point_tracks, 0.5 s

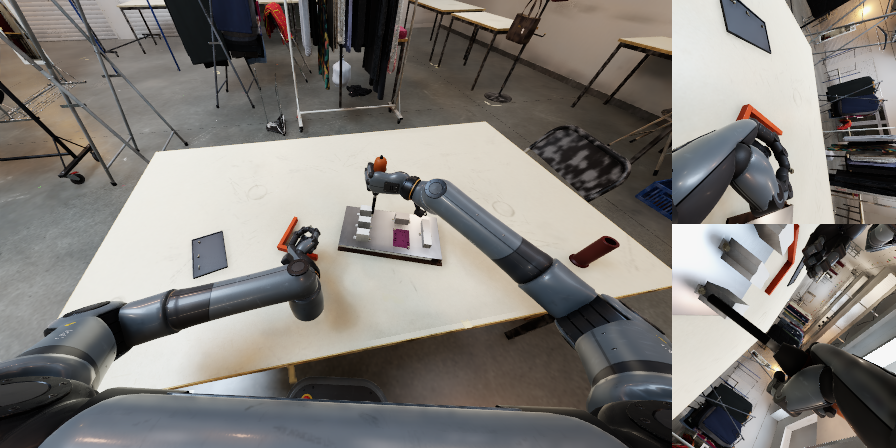R 108 -170 685, -22 -72 65, -97 19 -12, 0, tips 38 58 105, 24 37 70, 6 36 69, -13 33 63. L -69 13 644, 40 -76 51, 71 -9 -70, 0, tips 17 -39 107, 24 -50 109, 6 -45 65, -13 -42 58. Base. Camera 601, 0 -64 -77
0: (384.8, 192.3, 0.607)
1: (373.4, 166.8, 0.686)
2: (367.2, 167.9, 0.684)
3: (0.038, 0.058, 0.105)
4: (0.024, 0.037, 0.070)
5: (0.006, 0.036, 0.069)
6: (-0.013, 0.033, 0.063)
10: (289.8, 262.9, 0.583)
11: (313.2, 227.1, 0.637)
12: (308.8, 227.6, 0.651)
13: (0.017, -0.039, 0.107)
14: (0.024, -0.050, 0.109)
15: (0.006, -0.045, 0.065)
16: (-0.013, -0.042, 0.058)
base: (0.000, 0.000, 0.000)

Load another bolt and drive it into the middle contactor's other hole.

0: (385.9, 186.0, 0.589)
1: (374.1, 160.8, 0.669)
2: (367.7, 161.9, 0.667)
3: (0.037, 0.060, 0.104)
4: (0.023, 0.046, 0.057)
5: (0.008, 0.045, 0.058)
6: (-0.012, 0.044, 0.054)
10: (289.7, 262.9, 0.583)
11: (313.1, 227.1, 0.636)
12: (308.7, 227.6, 0.650)
13: (0.018, -0.043, 0.105)
14: (0.024, -0.046, 0.106)
16: (-0.013, -0.042, 0.059)
